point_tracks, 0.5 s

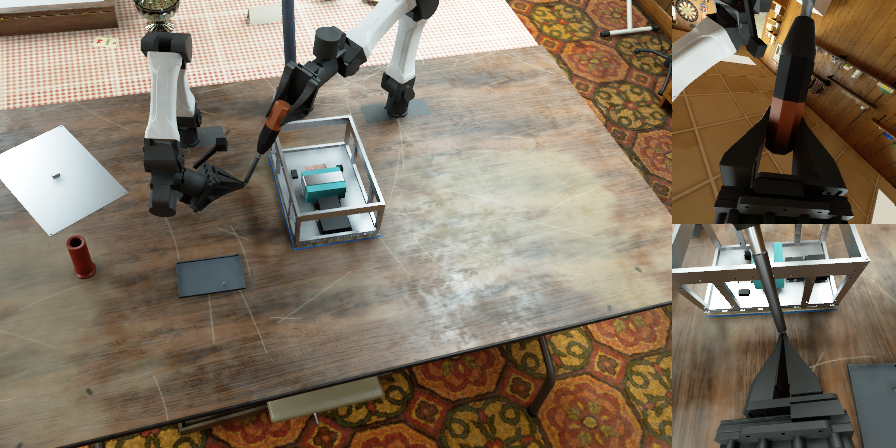R -224 -93 1592, 71 28 64, 33 67 -66, 2. L -131 -232 1493, -52 58 -63, 81 58 -13, 34. Camera 2071, 9 -62 -78
0: (195.6, 165.9, 1.515)
1: (237.9, 180.1, 1.599)
2: (240.2, 186.1, 1.585)
10: (305.1, 91.6, 1.568)
11: (285.0, 123.8, 1.489)
12: (265.5, 110.1, 1.496)

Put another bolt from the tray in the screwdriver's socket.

0: (195.3, 164.2, 1.513)
1: (238.6, 177.8, 1.595)
2: (240.6, 183.3, 1.582)
10: (305.1, 91.0, 1.567)
11: (283.0, 121.9, 1.489)
12: (267.1, 110.7, 1.495)
